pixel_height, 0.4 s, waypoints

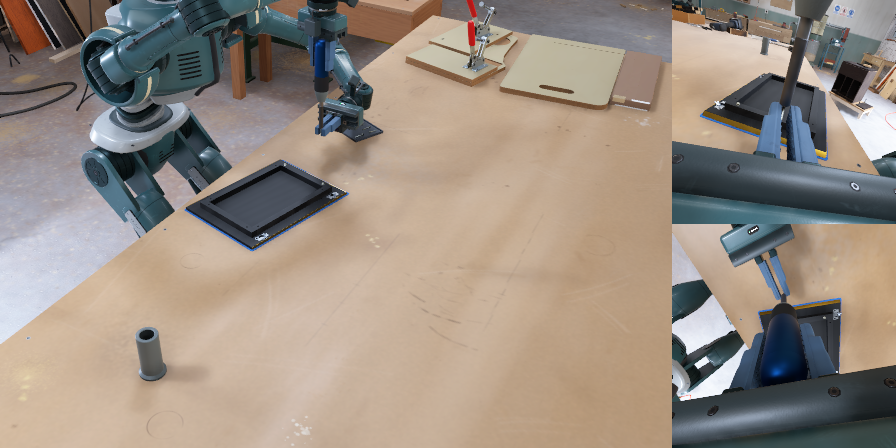R -20 718 1675, -1 100 -1, 78 0 -62, 35. L -17 900 1683, -48 3 -88, -88 0 48, 8. Base. Camera 991, 1 58 82, 100 -2 0

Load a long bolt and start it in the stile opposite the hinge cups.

R320061273500500500465 L322128092500500500501 B500500500
